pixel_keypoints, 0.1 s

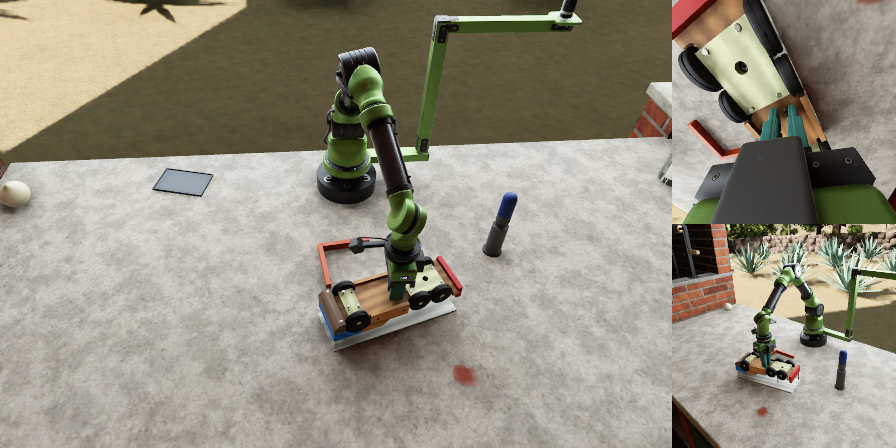R 125 141 1022, -1 69 72, 5 72 -69, 14. Camera 1685, 1 -70 -71

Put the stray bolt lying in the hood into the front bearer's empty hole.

R564544501
